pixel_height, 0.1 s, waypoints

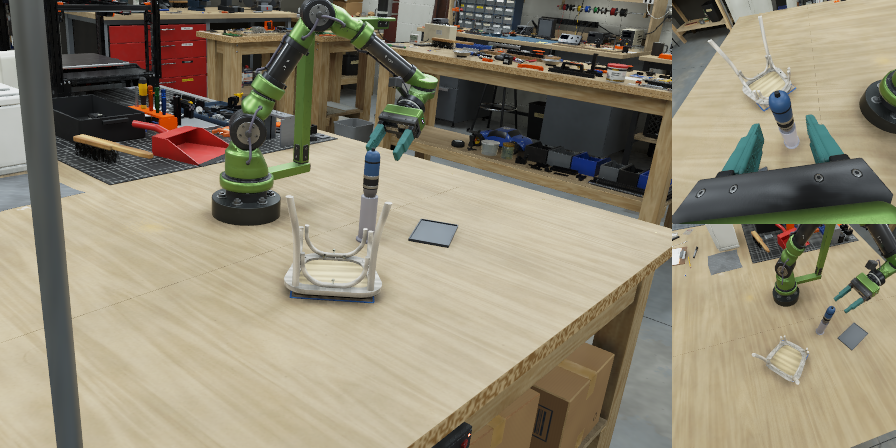R 135 390 1497, -44 58 -69, -84 1 54, 60. Camera 596, 2 36 93, 100 -6 0

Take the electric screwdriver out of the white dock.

R378158189
